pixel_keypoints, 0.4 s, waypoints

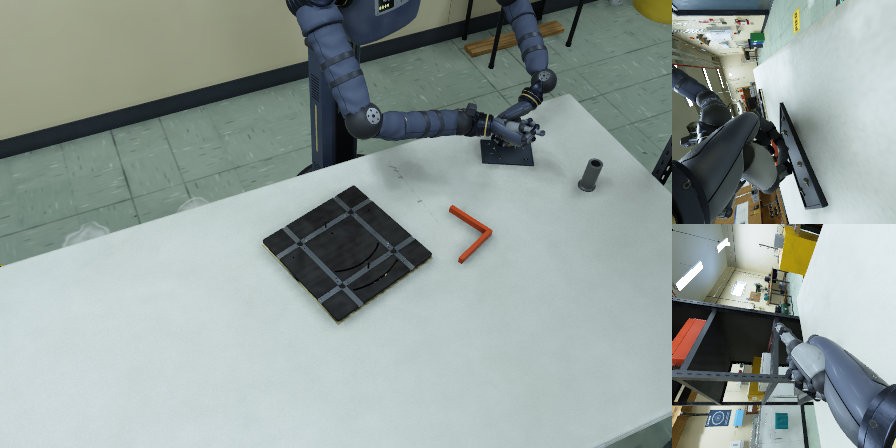R 549 -279 1760, 89 -46 -9, 42 87 -28, 0, tips 66 95 80, 21 33 65, 5 30 59, -11 26 54, -28 40 72. L 499 -221 1948, -1 100 -7, 100 1 -1, 0, tips 17 -41 106, 19 -51 108, 7 -44 68, -10 -41 60, -21 -40 55. Base. Camera 1369, 0 -64 -77

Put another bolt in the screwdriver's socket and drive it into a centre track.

R665371497705335498709344498t498501500i500500498m500502500r501501498l500500498 L668323500673383500663383500t500501500i500499499m499500502r500500502l500501502 B500500500
